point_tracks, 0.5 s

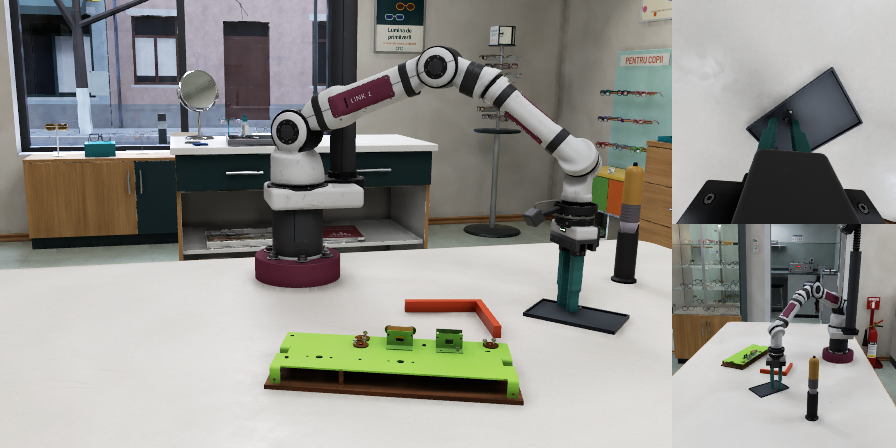R 396 133 1182, -2 98 20, 22 20 -95, 19. Camera 385, 1 -98 -20
0: (572.4, 232.5, 1.157)
1: (560.4, 297.5, 1.200)
2: (572.8, 304.6, 1.163)

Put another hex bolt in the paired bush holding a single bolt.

0: (571.8, 233.9, 1.159)
1: (563.3, 300.5, 1.193)
2: (569.7, 304.1, 1.173)
